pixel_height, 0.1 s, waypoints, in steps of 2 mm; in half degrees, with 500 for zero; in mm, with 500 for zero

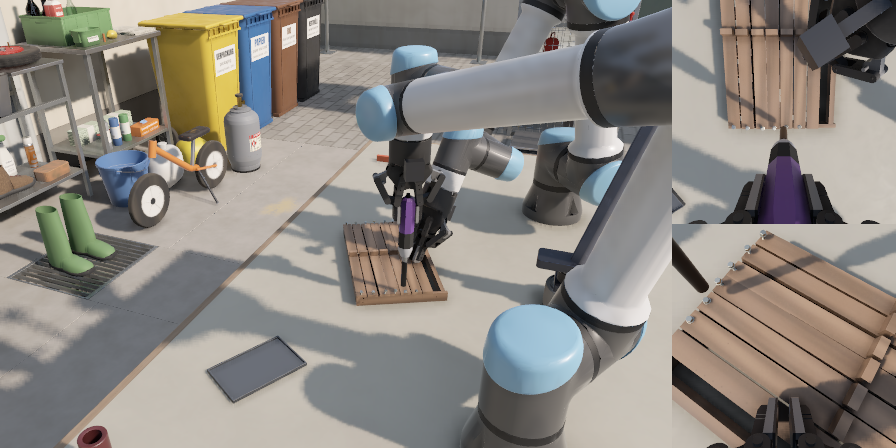R 169 641 1080, -35 90 -26, -61 0 79, 9. L 127 481 957, 0 100 0, 100 0 7, 27. Camera 1454, -1 47 88, 100 2 0

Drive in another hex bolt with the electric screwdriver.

R416252403500501499501 L401210487500500500490
